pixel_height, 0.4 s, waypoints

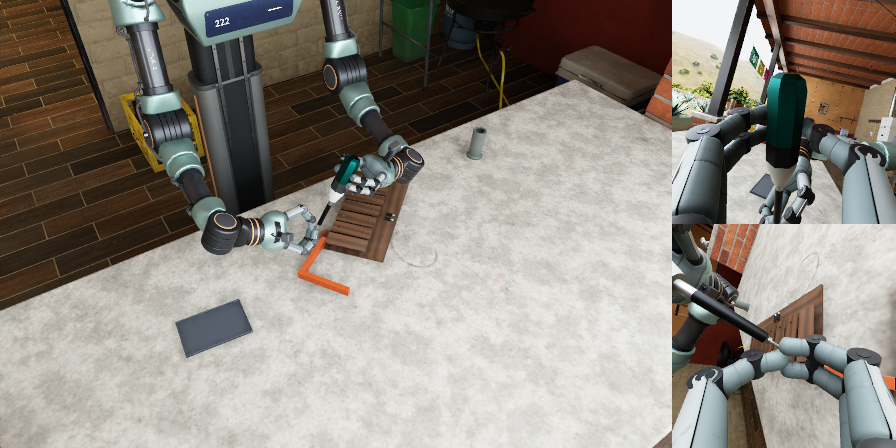R -48 855 845, 82 39 42, -6 79 -61, 0, tips 0 -5 128, 12 4 130, -12 4 129. L 22 704 859, -64 -41 -65, -63 -21 75, 27, tips 0 23 145, 12 -21 147, -12 -22 146. Base. Camera 964, 0 70 71, 100 0 0

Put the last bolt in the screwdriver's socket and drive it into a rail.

R315228111t500503498i500497499m500498498 L346174261500500500485t500473488i500522492m500521492 B500500500
